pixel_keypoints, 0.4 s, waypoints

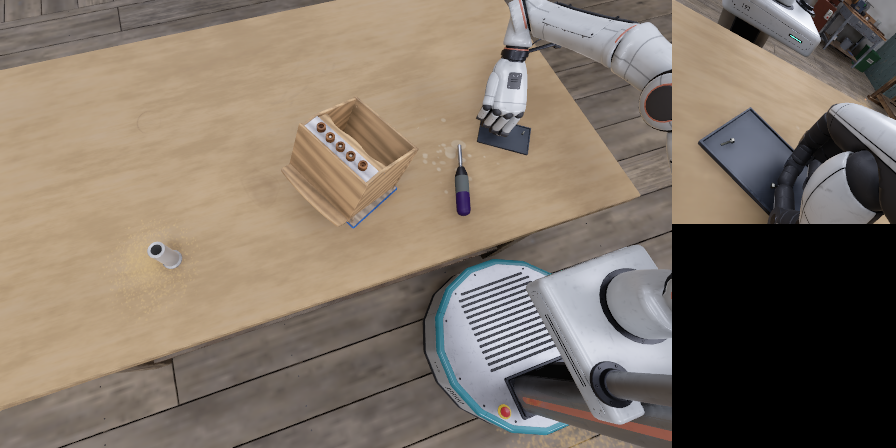R 469 -288 1014, -3 38 92, -7 92 -39, 0, tips 24 58 154, 27 74 156, 9 62 95, -14 58 84, -30 57 76. Base. Camera 838, 3 -35 -94

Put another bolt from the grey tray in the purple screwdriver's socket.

R678305481657345483658353483t500503499i500497499m500501501r500501501l501500500 B500500500
